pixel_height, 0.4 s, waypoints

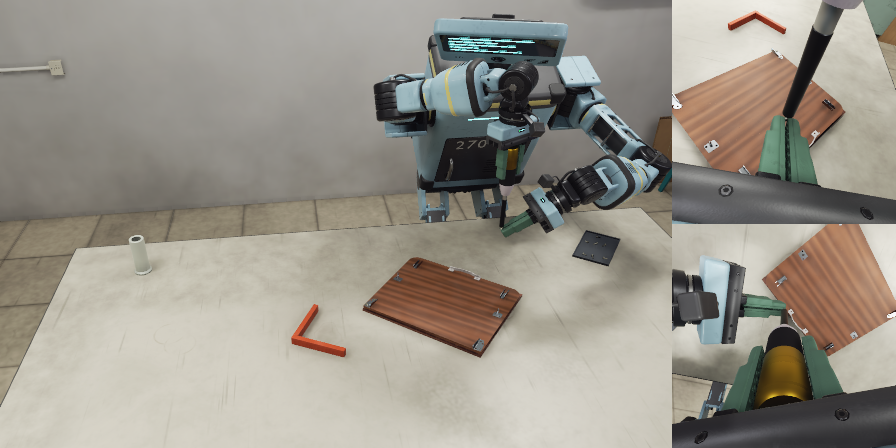R 370 645 1271, 1 100 0, -85 1 -53, 35. L 384 806 1273, -85 53 -6, -8 -1 100, 2. Base. Camera 995, -2 52 85, 100 3 0

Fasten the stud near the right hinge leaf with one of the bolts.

R508169351499428500490 L506229191499500500499 B500500500
